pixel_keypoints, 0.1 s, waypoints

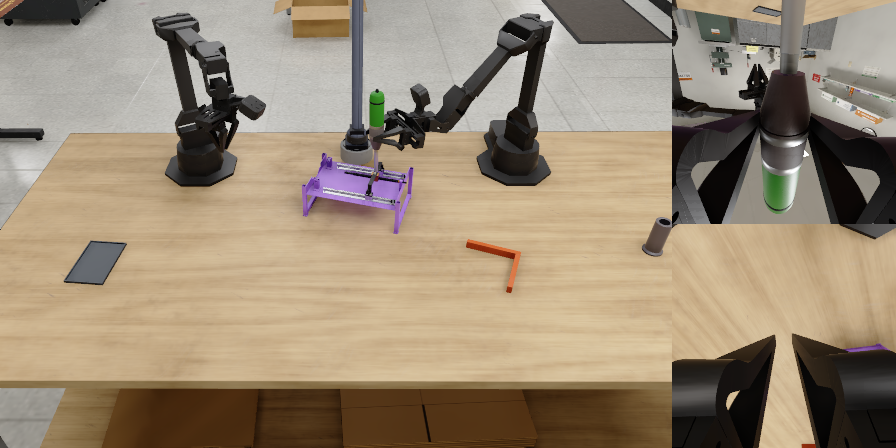R -268 -185 1375, -2 80 60, 41 -54 74, 15. L 94 -224 1426, -90 20 -38, 42 56 -71, 36. Camera 956, -1 -78 -63

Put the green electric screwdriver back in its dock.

R383315500385388502391381498 L577355500541371502532358497
